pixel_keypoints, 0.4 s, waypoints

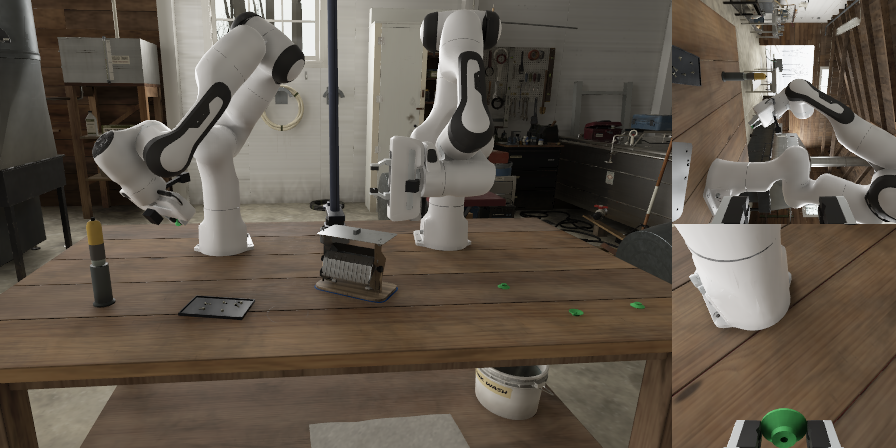R -426 -13 1242, 36 60 71, 82 16 -55, 29. L 94 -106 1094, -100 1 -9, 1 -97 -26, 44. Camera 473, 1 -96 -27

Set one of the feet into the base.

R348444463384474462392479459 L586432500538413500537453501
